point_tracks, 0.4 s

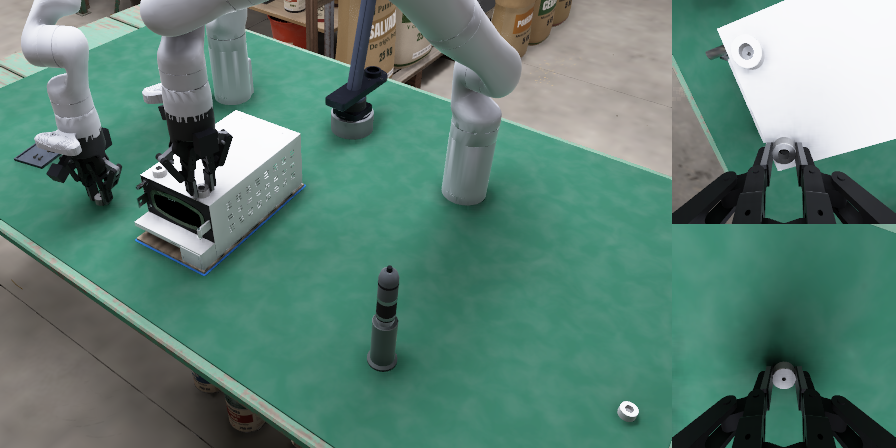R -477 -67 1296, 0 76 65, -93 -24 28, 24. L -233 -74 1105, -1 76 65, 78 -40 48, 25. Camera 826, 1 -76 -65
0: (82.7, 139.3, 1.218)
1: (107.0, 192.2, 1.290)
2: (88.8, 187.2, 1.303)
10: (189.8, 119.0, 1.027)
11: (210.7, 174.8, 1.115)
12: (187.7, 184.4, 1.094)

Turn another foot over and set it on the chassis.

0: (82.8, 139.3, 1.218)
1: (102.0, 190.8, 1.293)
2: (93.8, 188.5, 1.299)
10: (191.1, 117.6, 1.028)
11: (205.5, 176.1, 1.111)
12: (195.2, 180.3, 1.101)
